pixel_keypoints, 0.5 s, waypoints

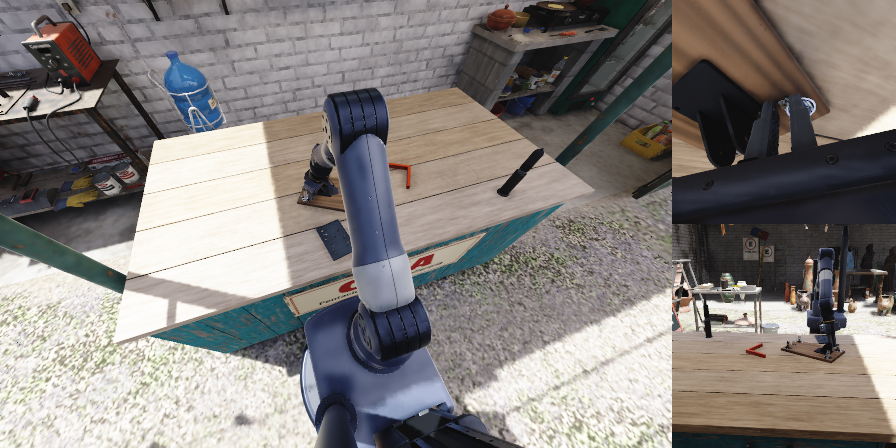R -94 -117 894, -25 42 87, -52 70 -49, 13. Base. Camera 1469, 0 -57 -82

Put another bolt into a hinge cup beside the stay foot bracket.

R480418452478443459473452458 B500500500
